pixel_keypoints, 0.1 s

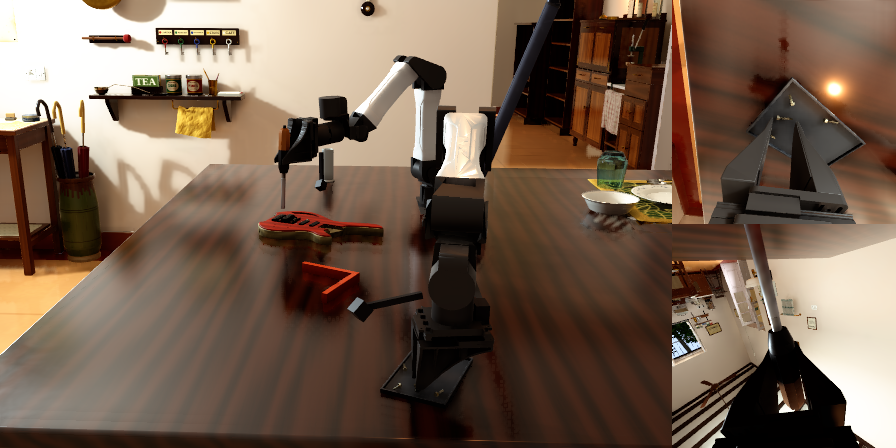R -135 -158 1679, -72 24 -65, 69 23 -68, 27. L 117 217 956, 1 96 29, -5 -29 96, 28. Camera 1262, 1 -96 -28

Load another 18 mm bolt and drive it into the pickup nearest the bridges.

R481392500440403498450406502 L582612502577715502583740502
